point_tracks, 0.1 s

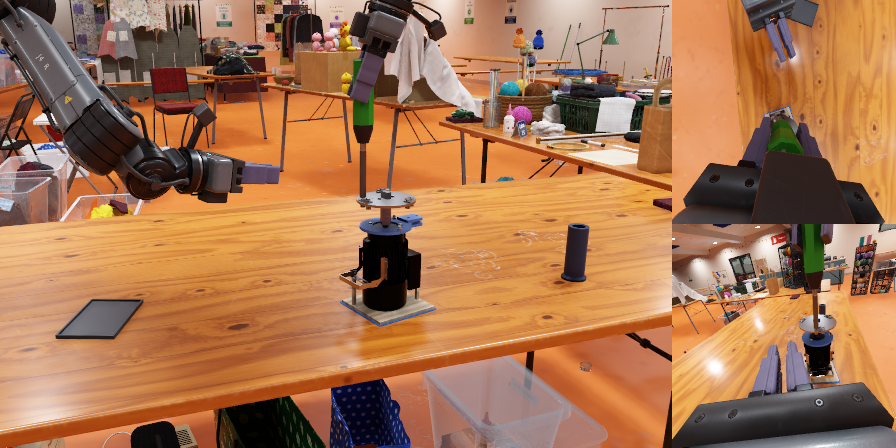R -110 -81 1047, 77 -2 64, 63 22 -75, 12. L 37 -210 1036, -34 91 24, -8 -28 96, 37. Base. Camera 1236, -1 -96 -29
0: (199.7, 170.1, 0.970)
1: (261.4, 171.2, 1.059)
2: (272.5, 174.4, 1.035)
10: (384.9, 16.8, 1.007)
11: (356.0, 89.6, 1.063)
12: (360.2, 92.8, 1.008)
base: (0.000, 0.000, 0.000)

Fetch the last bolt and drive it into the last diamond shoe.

0: (199.6, 170.1, 0.970)
1: (261.4, 171.2, 1.059)
2: (272.5, 174.4, 1.035)
10: (385.1, 17.7, 1.007)
11: (357.4, 91.4, 1.045)
12: (358.8, 92.6, 1.026)
